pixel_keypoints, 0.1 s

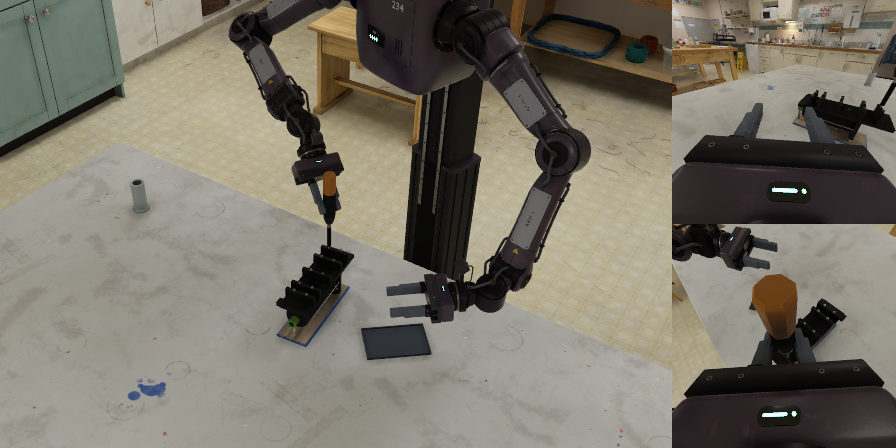R -15 -40 1850, 30 94 -16, -92 24 -32, 28. L 124 166 1699, -100 9 -1, -5 -56 82, 60. Base. Camera 1332, 1 -79 -61

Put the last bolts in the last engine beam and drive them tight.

R478402501497472498488475503 B500500500
